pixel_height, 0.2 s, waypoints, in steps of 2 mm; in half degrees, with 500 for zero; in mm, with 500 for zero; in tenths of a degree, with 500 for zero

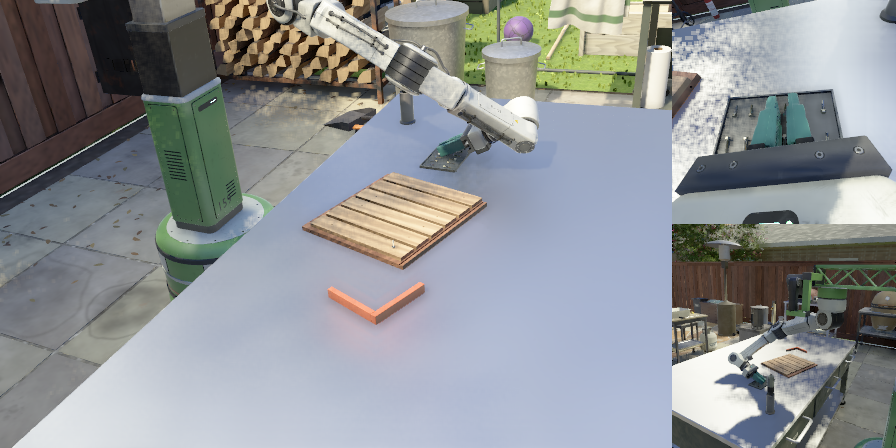R 204 778 1697, -82 46 34, 38 0 92, 13. Base. Camera 1559, -5 50 87, 99 10 0

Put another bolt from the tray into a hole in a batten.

R443148390500500500494
